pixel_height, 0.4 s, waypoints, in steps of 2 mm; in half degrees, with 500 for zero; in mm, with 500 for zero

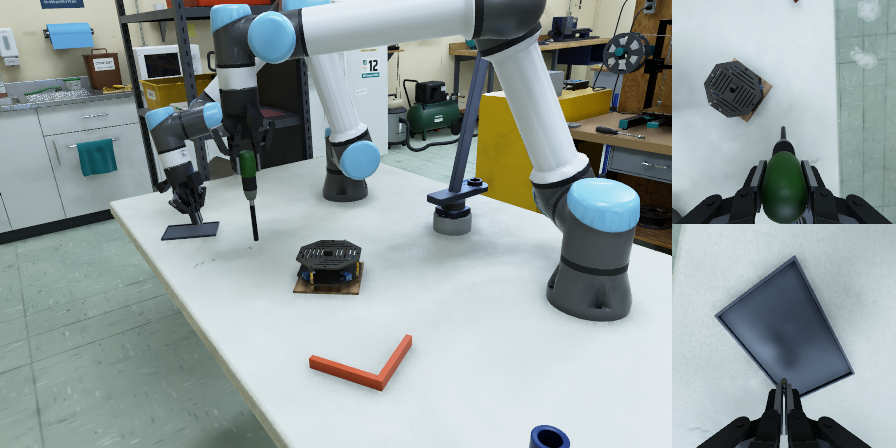R -408 481 1257, 21 97 -11, 45 0 90, 2. L -198 263 998, 0 100 -1, -88 -1 -48, 36. Camera 1295, -2 38 92, 100 5 0

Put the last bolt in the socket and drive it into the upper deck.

R195215412504553504498 L246160517500500500490
